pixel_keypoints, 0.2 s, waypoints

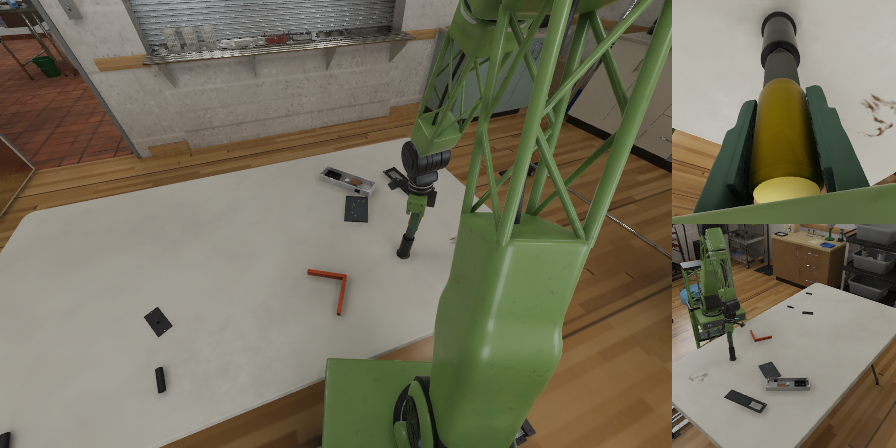R 246 1 789, 12 70 71, 38 -69 62, 34. Base. Head 2 48. Camera 746, 0 -67 -74

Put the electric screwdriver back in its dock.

R582454499577502513578495486
